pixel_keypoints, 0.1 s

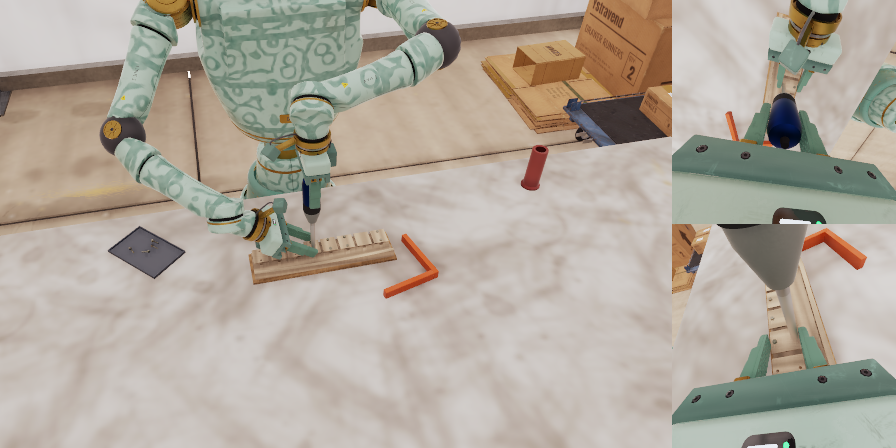R -60 45 1286, 78 30 55, 23 67 -70, 40. L -48 -58 1172, -3 73 68, -23 -67 70, 37. Base. Camera 1711, 0 -73 -69

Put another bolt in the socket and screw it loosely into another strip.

R426505500472524489473534511 L475385502474446499478469505
